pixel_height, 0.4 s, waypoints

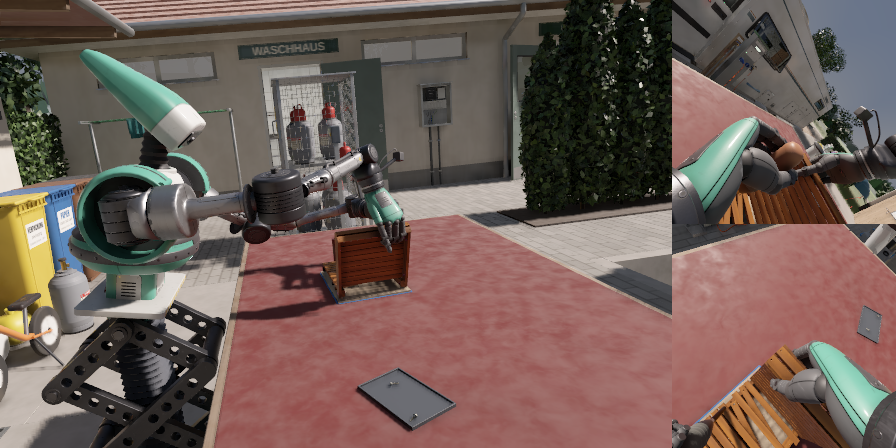R 114 315 1168, -2 88 46, 48 42 -77, 0, tips 25 45 124, 20 66 122, 4 52 127, -12 53 120, -28 103 103. L 118 275 1300, -9 -1 -100, -100 1 9, 23, tips 15 -25 125, 21 -63 126, 4 -63 125, -13 -66 122, -27 -68 110. Base. Camera 481, -2 22 97, 100 9 0

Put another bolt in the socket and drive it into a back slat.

R389235166499500499500t498542473i500489498m501483491r500502501l500500500 L385210206500500501485t500493499i500500499m500500500r500502499l500504500 B500500500
